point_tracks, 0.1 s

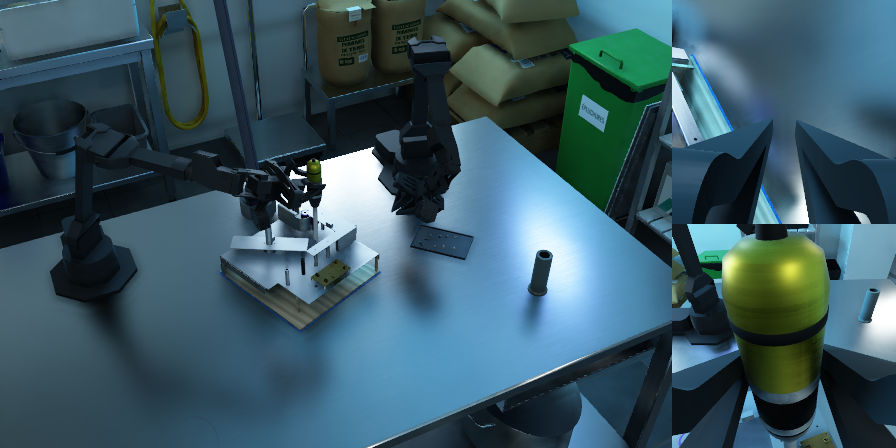R -43 -91 1714, 82 -2 57, 49 53 -69, 34. L 158 -34 1993, -58 51 63, 81 44 39, 13. Camera 1308, -1 -78 -63
0: (269.3, 181.9, 1.646)
1: (310.2, 176.7, 1.732)
2: (321.6, 188.7, 1.695)
10: (425.8, 185.1, 1.917)
11: (400.5, 212.9, 1.999)
12: (390.6, 207.2, 1.986)

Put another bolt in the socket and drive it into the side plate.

0: (267.3, 186.2, 1.645)
1: (309.0, 181.1, 1.730)
2: (319.2, 192.2, 1.696)
10: (430.8, 188.6, 1.915)
11: (410.2, 219.7, 1.997)
12: (399.8, 212.9, 1.993)
